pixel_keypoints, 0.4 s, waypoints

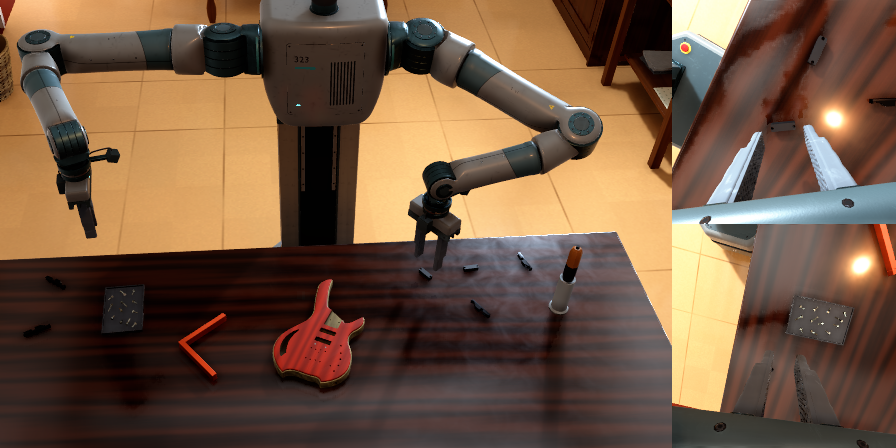R -571 8 1908, -2 72 70, 20 68 -70, 28. L 233 86 2067, -3 72 69, 68 52 -52, 52. Base. Camera 1547, 3 -72 -69

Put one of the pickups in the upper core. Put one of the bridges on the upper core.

R219485536234529534225550535 L596505506601567506581544506 B500500500
